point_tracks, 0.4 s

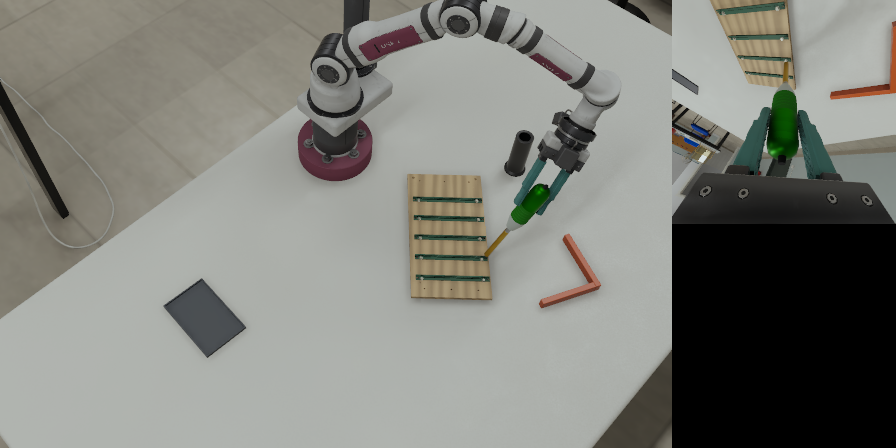R 369 -39 1414, -40 80 44, 91 39 12, 35. Camera 1345, 0 -55 -83
0: (563.2, 148.9, 1.361)
1: (516.5, 196.7, 1.410)
2: (542.2, 208.2, 1.417)

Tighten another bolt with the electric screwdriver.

0: (532.4, 137.9, 1.344)
1: (504.4, 191.6, 1.411)
2: (514.6, 194.5, 1.410)
